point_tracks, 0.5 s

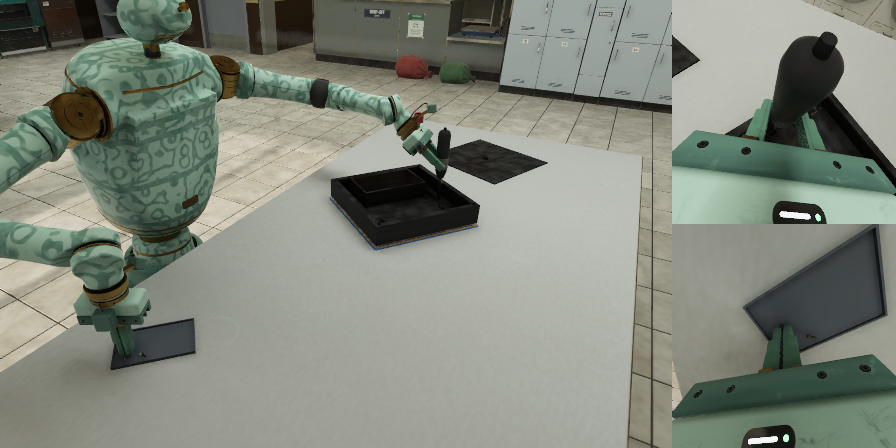R -393 229 869, 1 87 50, 100 -1 0, 2. L 300 -172 1321, 70 71 7, -39 46 -80, 35. Base. Camera 1407, 0 -87 -50
0: (108.9, 294.7, 0.809)
1: (119.2, 345.3, 0.869)
2: (130.7, 345.2, 0.869)
10: (411.3, 131.9, 1.312)
11: (438.4, 166.0, 1.299)
12: (442.3, 159.1, 1.343)
base: (0.000, 0.000, 0.000)

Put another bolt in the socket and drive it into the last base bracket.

0: (109.4, 295.4, 0.810)
1: (119.8, 345.9, 0.870)
2: (130.5, 345.9, 0.870)
10: (411.5, 134.2, 1.316)
11: (438.6, 167.8, 1.306)
12: (441.9, 162.0, 1.343)
